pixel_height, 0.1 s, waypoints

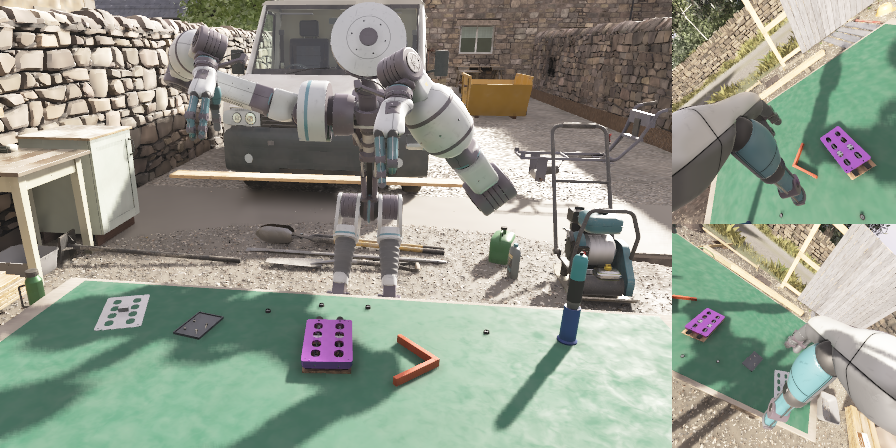R -352 213 1419, 0 100 0, -13 0 -99, 119, tips 21 -13 152, 30 130 154, 6 130 155. L 113 269 1140, 0 100 0, 13 0 99, 95, tips 21 14 152, 25 -129 153, 6 -75 136. Base. Camera 689, 0 33 95, 100 0 0

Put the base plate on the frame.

R207128477500500500500 L384172420500500500491t500500500i497500499m503521458 B500500500
